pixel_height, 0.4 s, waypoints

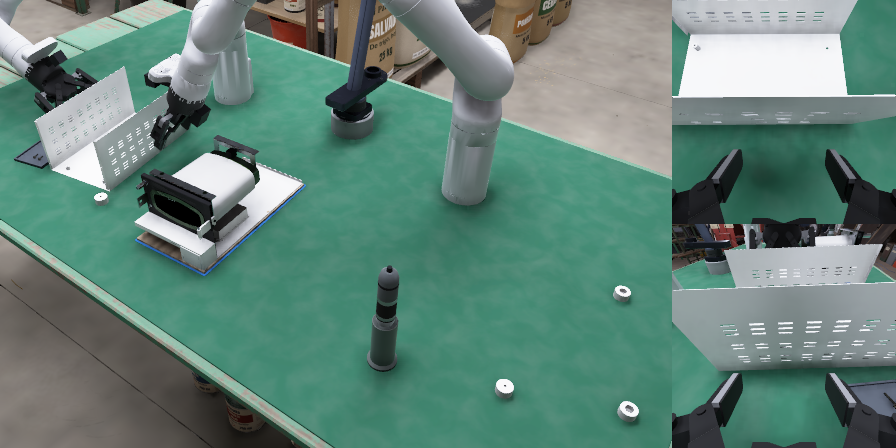R -574 777 1310, 77 50 -39, -47 3 -88, 85. L -350 766 1192, -41 89 21, 46 0 89, 85. Camera 826, 0 65 76, 100 -1 0

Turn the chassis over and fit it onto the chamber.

R087109047497498501500 L171134054501499501500
